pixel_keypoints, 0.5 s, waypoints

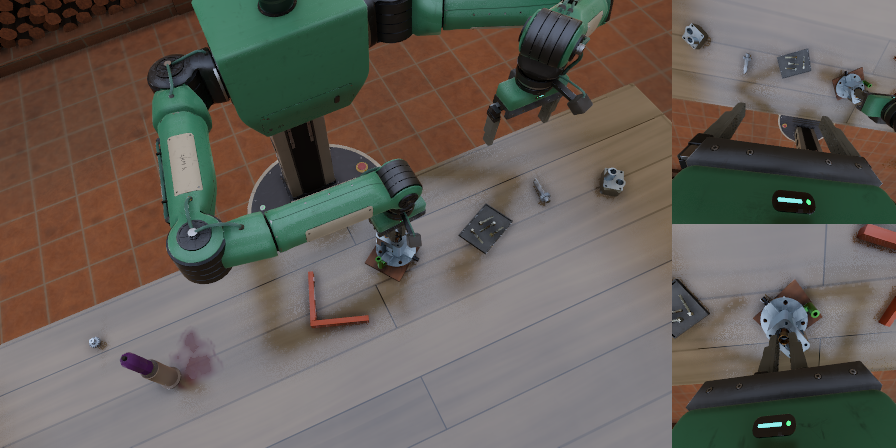R 135 20 1061, 10 45 89, -89 45 -13, 15. L 344 -186 901, 9 46 88, -92 38 -10, 110. Camera 1062, -9 -46 -88

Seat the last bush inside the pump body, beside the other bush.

R560474505565509504553518505 L696285500
